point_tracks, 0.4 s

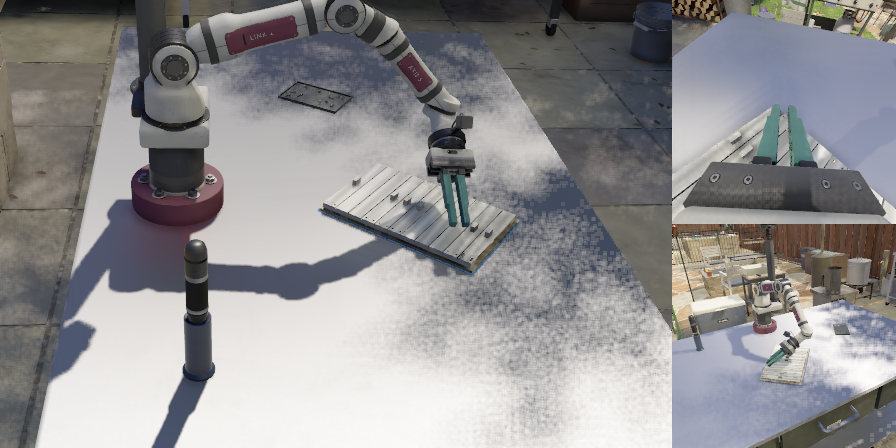R 216 -8 1566, 7 87 -48, -98 -2 -19, 11. Camera 925, 7 -83 -56
0: (449.0, 160.8, 1.624)
1: (466.5, 218.4, 1.569)
2: (449.6, 218.0, 1.563)

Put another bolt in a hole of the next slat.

0: (425.6, 131.9, 1.678)
1: (437.7, 191.2, 1.638)
2: (423.0, 188.8, 1.626)
